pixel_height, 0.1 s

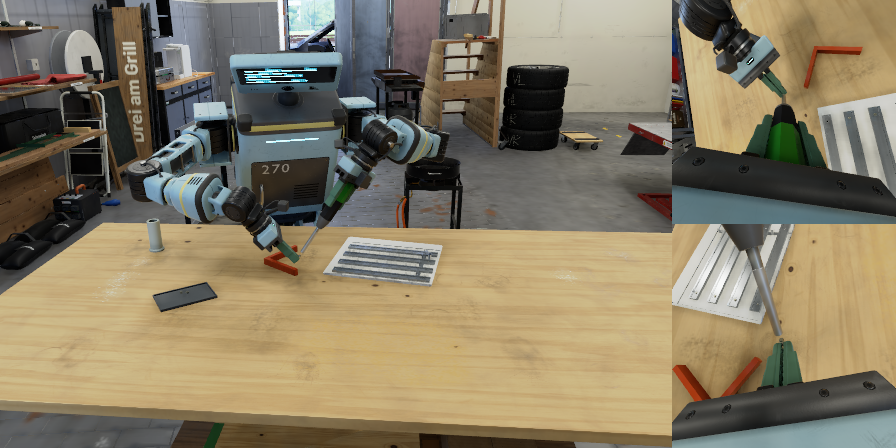R -124 596 1342, 63 77 10, 16 0 -99, 2. L -11 451 1362, -57 82 -9, 55 46 70, 33. Base. Camera 681, -1 35 94, 100 2 0

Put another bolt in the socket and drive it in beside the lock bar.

R293256085500500500498 L333202230500500500467 B500500500
